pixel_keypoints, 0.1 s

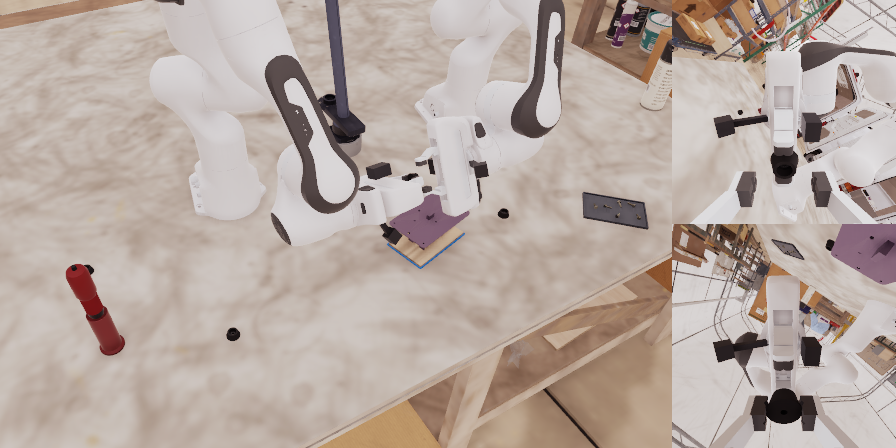R 147 -84 1095, 88 -34 35, -42 -17 89, 26. L 177 -96 1107, -88 33 -34, -24 -93 -29, 46. Camera 1705, 0 -72 -70

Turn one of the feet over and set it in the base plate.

R521464500577437505569434495 L630403497579405496585453497
